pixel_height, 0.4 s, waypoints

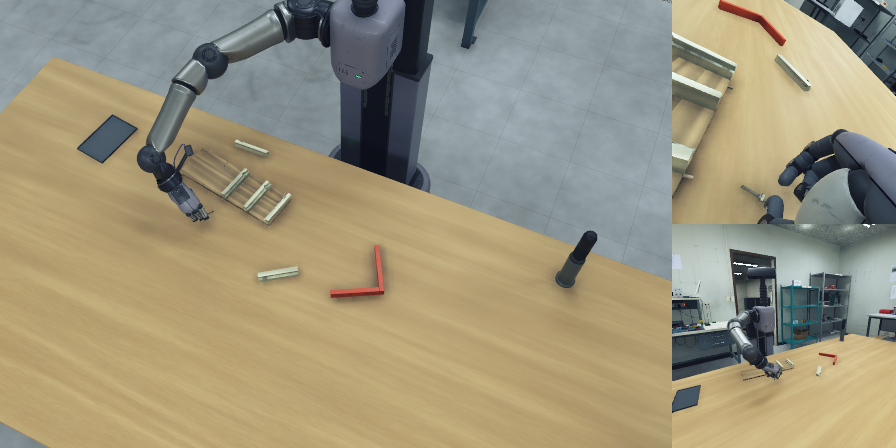R -362 1532 1000, 26 96 15, 52 -1 -85, 4, tips 14 27 91, 15 52 92, 5 36 62, -9 34 55. Base. Camera 1552, -1 85 53, 100 1 0

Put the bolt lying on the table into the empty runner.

R208212003501500500499t500500500i500500500m500500500r500500500 B500500500
